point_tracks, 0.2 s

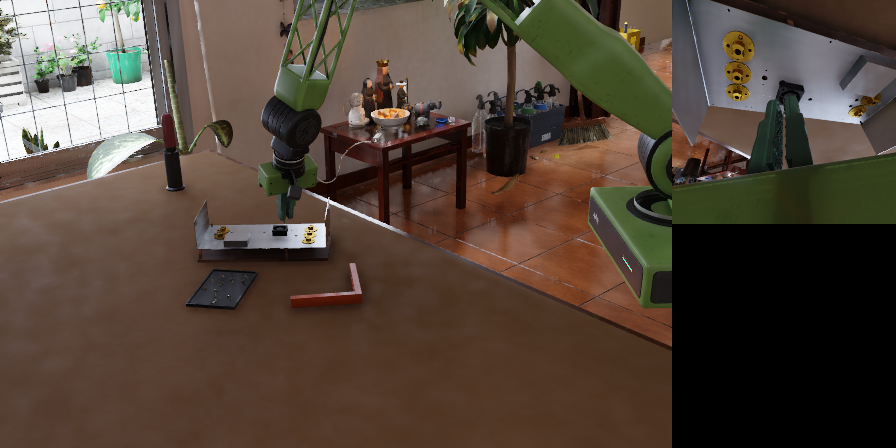R -108 -11 1709, -9 78 62, -89 22 -40, 6. Base. Camera 725, -4 -92 -39
0: (287.0, 171.5, 1.635)
1: (289.5, 216.7, 1.714)
2: (278.2, 219.4, 1.704)
base: (0.000, 0.000, 0.000)

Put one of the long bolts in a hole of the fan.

0: (288.0, 173.0, 1.636)
1: (290.0, 218.0, 1.716)
2: (279.2, 220.4, 1.706)
